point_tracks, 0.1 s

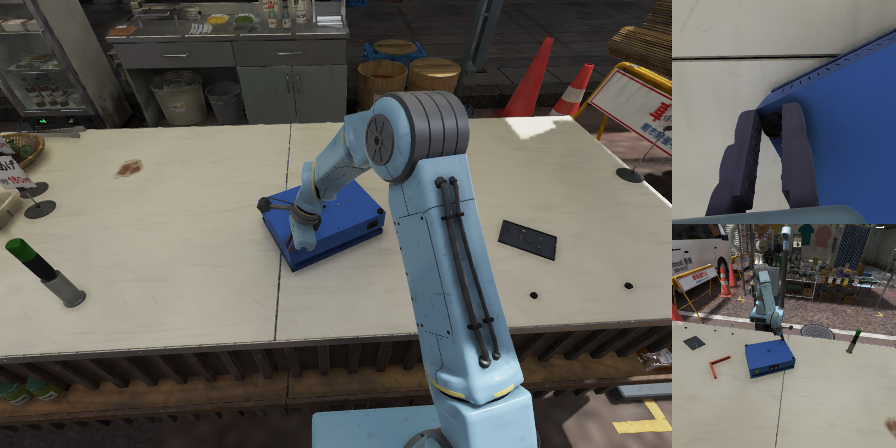R -111 44 795, -41 70 58, -24 -70 67, 16. Base. Camera 704, 0 -70 -72
0: (307.2, 204.8, 0.725)
1: (291.0, 246.1, 0.783)
2: (288.9, 235.4, 0.807)
base: (0.000, 0.000, 0.000)

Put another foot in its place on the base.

0: (307.2, 204.8, 0.725)
1: (291.5, 248.4, 0.778)
2: (288.5, 233.2, 0.813)
